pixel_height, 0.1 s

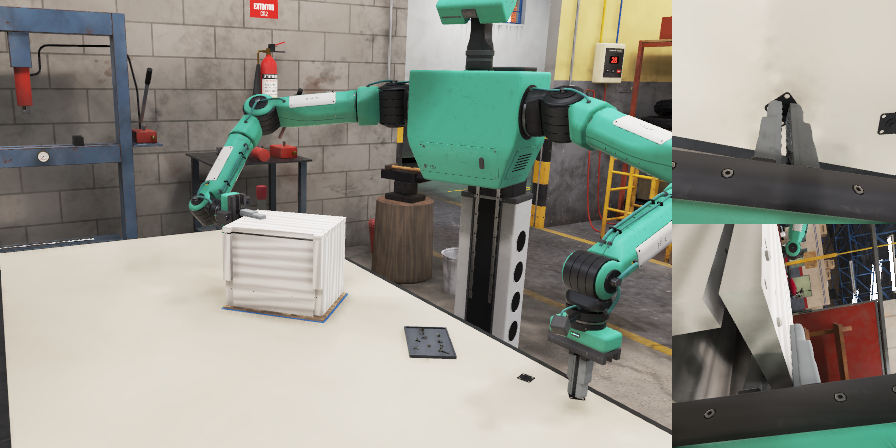R -181 359 1479, 77 0 -63, 0 -100 0, 12. L 430 524 969, 0 100 0, -53 0 85, 5. Base. Camera 559, 0 24 97, 100 -2 0

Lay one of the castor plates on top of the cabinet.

R259221200500500499488 L577387036500500500495 B500500500
